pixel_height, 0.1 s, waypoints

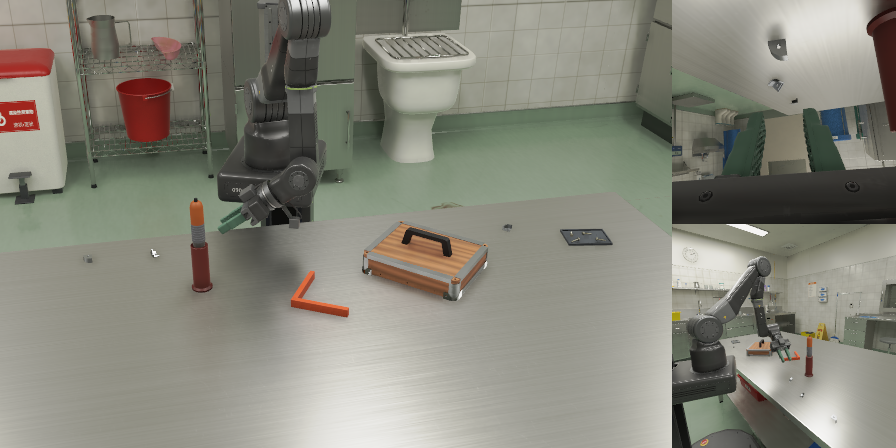R -251 902 1695, -81 58 2, -4 -2 -100, 30. Base. Camera 1005, 1 47 88, 100 -1 0

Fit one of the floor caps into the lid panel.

R211236069501496507500 B500500500
